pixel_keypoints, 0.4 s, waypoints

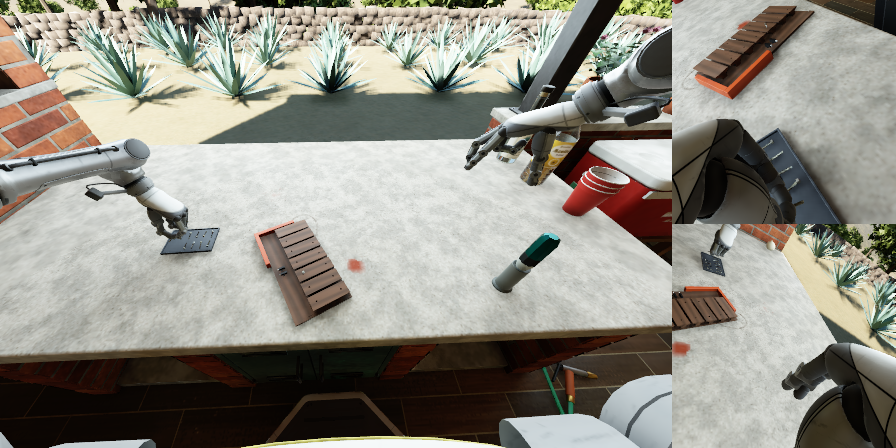R 357 -113 486, 0 70 72, -79 -44 43, 104, tips 9 -10 133, 26 112 135, 7 112 136, -11 43 71. L -494 39 675, -24 80 55, -97 -18 -16, 0, tips 19 -45 122, 19 -57 123, 7 -47 74, -11 -45 66. Base. Camera 550, 0 -70 -72

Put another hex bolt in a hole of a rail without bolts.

R698333500694434503634407497t500500501i500500500m500500500r500500499 L367457488355510452363514457t500498499i500501500m500500502r500501501 B500500500
